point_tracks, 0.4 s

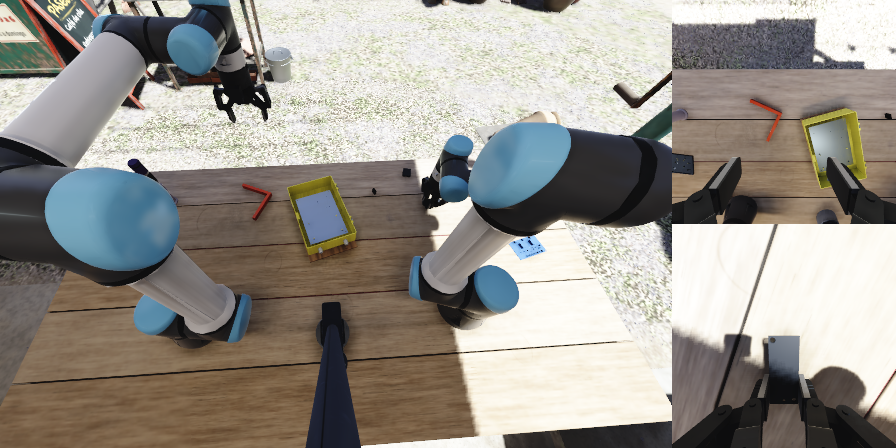R 361 -89 980, 0 50 87, 43 78 -45, 28. L -258 -317 748, 0 50 86, 100 -5 3, 85. Camera 847, 0 -50 -87
0: (438.8, 180.3, 0.876)
1: (424.3, 195.7, 0.991)
2: (431.6, 204.8, 0.970)
10: (234.0, 75.4, 0.644)
11: (265.9, 115.5, 0.750)
12: (230.0, 117.0, 0.746)

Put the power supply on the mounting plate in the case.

0: (439.2, 179.7, 0.873)
1: (426.6, 197.7, 0.982)
2: (429.8, 201.7, 0.973)
